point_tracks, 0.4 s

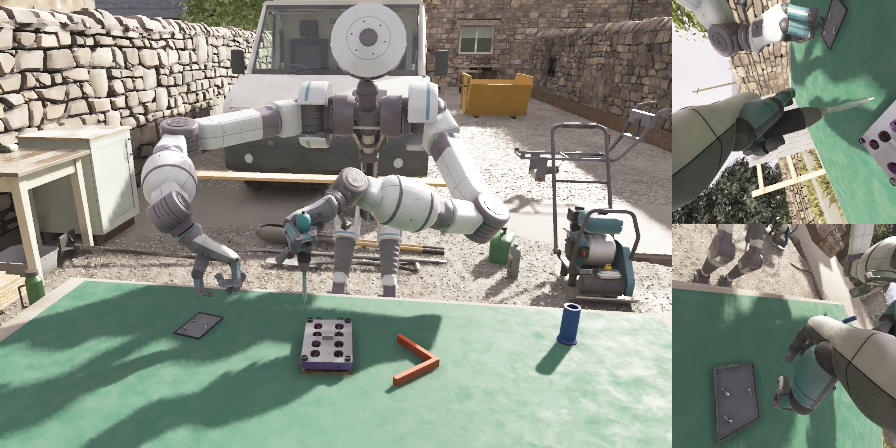R -297 186 1312, 5 100 2, 89 -5 46, 16, tips 24 33 133, 26 84 135, 9 54 93. L -69 73 1165, 7 68 -73, 100 0 9, 0, tips 83 -119 98, 31 -40 92, 7 -40 74. Base. Camera 689, 0 -95 -33
0: (216.8, 248.6, 1.310)
1: (212.2, 296.1, 1.304)
2: (226.2, 294.4, 1.320)
3: (0.024, 0.033, 0.133)
4: (0.026, 0.084, 0.135)
5: (0.009, 0.054, 0.093)
10: (303.3, 219.5, 1.253)
11: (309.1, 254.9, 1.166)
12: (300.3, 255.0, 1.164)
13: (0.083, -0.119, 0.098)
14: (0.031, -0.040, 0.092)
15: (0.007, -0.040, 0.074)
base: (0.000, 0.000, 0.000)

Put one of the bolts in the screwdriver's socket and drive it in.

0: (203.9, 254.3, 1.296)
1: (202.9, 300.9, 1.310)
2: (215.4, 297.0, 1.334)
3: (0.024, 0.032, 0.133)
4: (0.025, 0.083, 0.135)
10: (306.1, 224.8, 1.263)
11: (311.9, 260.5, 1.176)
12: (303.2, 260.6, 1.175)
13: (0.083, -0.118, 0.098)
14: (0.031, -0.041, 0.085)
15: (0.007, -0.045, 0.071)
